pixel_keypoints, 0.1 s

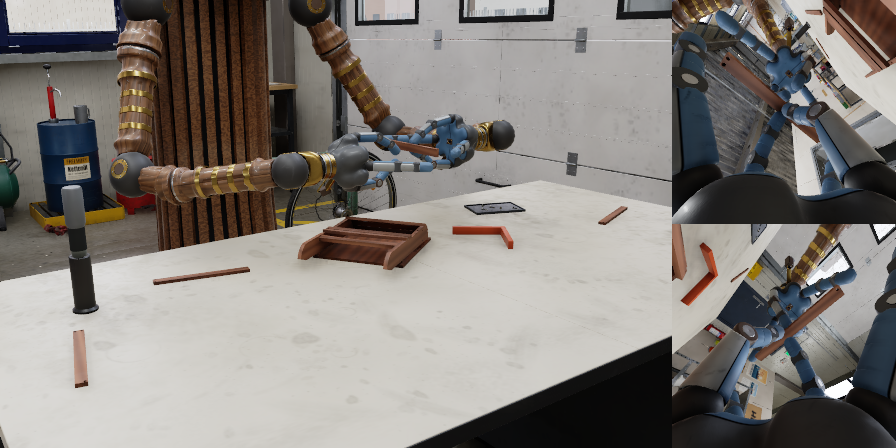R 136 -159 1672, 83 -16 53, -1 -96 -27, 7, tips 0 -13 179, 146 0 157, 0 13 179, -144 0 159. L 194 -188 1703, -83 16 -53, 1 96 27, 0, tips 0 9 179, 127 0 172, 0 -9 179, -132 0 169. Base. Camera 1266, -2 -96 -27

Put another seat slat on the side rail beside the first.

R516405501558403500558390501t500501500i500500500m500500499r497500498 L615375500t500496498i501500499m500506497r496500498
